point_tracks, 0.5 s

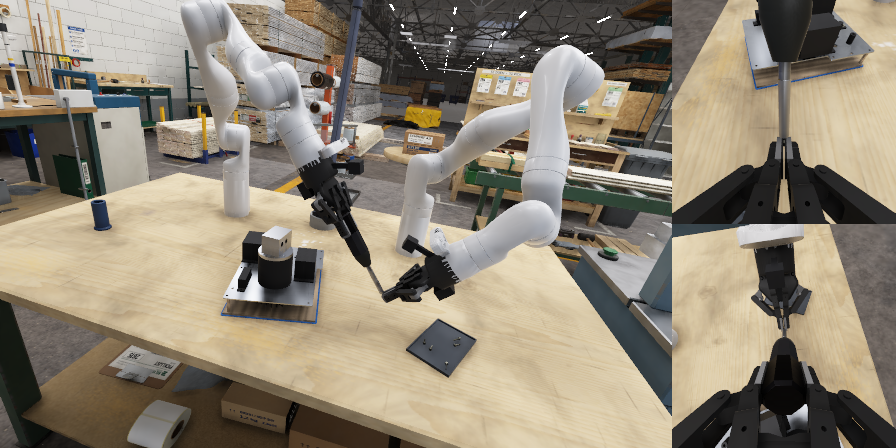R 20 -1 710, 46 87 20, -38 39 -84, 34. L 127 154 736, -76 50 43, 28 -35 89, 2. Camera 501, 10 -91 -39
0: (317.8, 172.0, 0.686)
1: (348.6, 217.5, 0.732)
2: (339.6, 227.4, 0.687)
10: (440.4, 268.8, 0.685)
11: (392.7, 289.8, 0.746)
12: (391.5, 295.1, 0.727)

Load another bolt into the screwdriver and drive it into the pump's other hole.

0: (313.6, 161.5, 0.679)
1: (343.2, 209.2, 0.723)
2: (335.7, 216.9, 0.686)
10: (449.8, 265.0, 0.675)
11: (401.3, 286.2, 0.740)
12: (400.1, 293.4, 0.714)
